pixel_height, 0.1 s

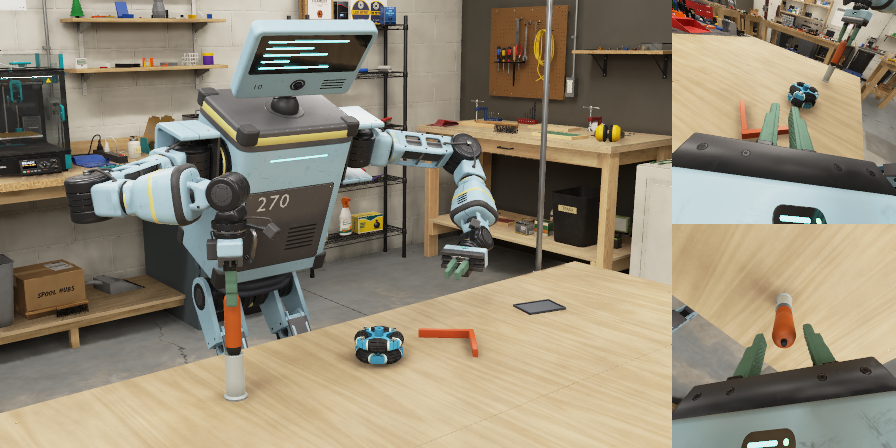R -211 492 1547, 0 100 0, 11 0 -99, 52. L 282 570 1947, -42 17 -89, -90 0 43, 14. Base. Camera 707, 0 22 98, 100 1 0

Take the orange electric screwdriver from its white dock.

R232308186 L452273137500500500500 B500500500
